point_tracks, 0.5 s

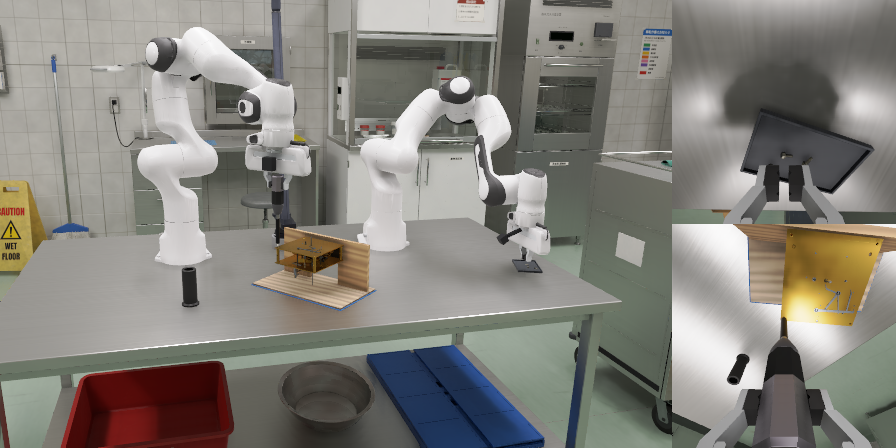R -163 -111 1704, -3 97 26, 87 15 -47, 33. L 625 107 1998, -1 97 26, -26 -25 93, 7. Camera 663, 2 -96 -26
0: (277.0, 140.4, 1.673)
1: (269.2, 182.1, 1.717)
2: (284.6, 184.4, 1.692)
10: (528.6, 220.1, 1.967)
11: (523.0, 254.2, 2.010)
12: (527.5, 256.7, 1.985)

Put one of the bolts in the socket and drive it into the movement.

0: (277.0, 141.3, 1.674)
1: (273.9, 183.7, 1.710)
2: (279.8, 184.6, 1.700)
10: (528.6, 220.1, 1.967)
11: (522.8, 254.2, 2.011)
12: (527.7, 256.8, 1.984)
